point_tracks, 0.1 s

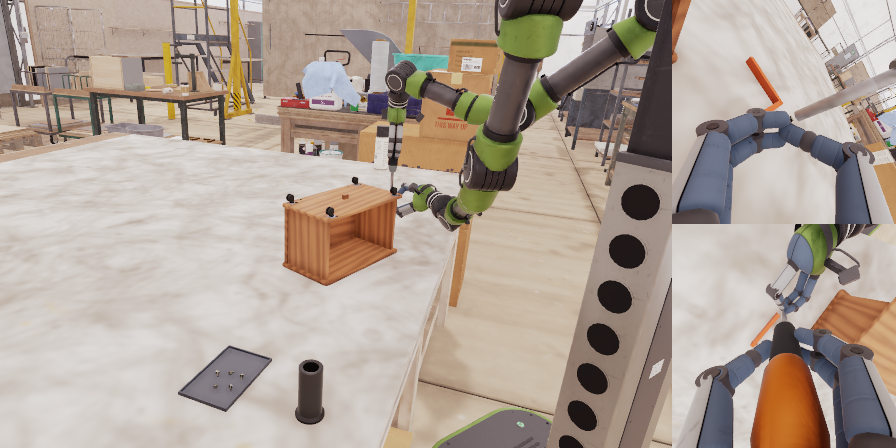R 180 -225 1519, -6 98 20, -5 20 -98, 19, tips 0 -18 145, 12 19 146, -12 16 146. L 177 -75 1554, -81 5 58, 24 -87 43, 0, tips 0 4 129, 12 -3 131, -12 -4 131. Base. Camera 565, 4 -93 -35
0: (395.6, 112.7, 1.496)
1: (391.9, 151.4, 1.538)
2: (392.7, 152.0, 1.501)
3: (0.000, -0.018, 0.145)
4: (0.012, 0.019, 0.146)
5: (-0.012, 0.016, 0.146)
10: (424.2, 196.6, 1.484)
11: (390.5, 197.2, 1.558)
12: (389.3, 202.5, 1.550)
13: (0.000, 0.004, 0.129)
14: (0.012, -0.003, 0.131)
15: (-0.012, -0.004, 0.131)
base: (0.000, 0.000, 0.000)

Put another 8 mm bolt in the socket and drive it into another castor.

0: (395.6, 112.2, 1.495)
1: (392.0, 151.0, 1.531)
2: (392.5, 151.4, 1.507)
3: (0.000, 0.002, 0.136)
4: (0.012, 0.003, 0.140)
5: (-0.012, 0.001, 0.140)
10: (424.2, 198.9, 1.486)
11: (390.6, 199.4, 1.560)
12: (389.3, 204.7, 1.551)
13: (0.000, 0.005, 0.130)
14: (0.012, -0.004, 0.131)
15: (-0.012, -0.005, 0.131)
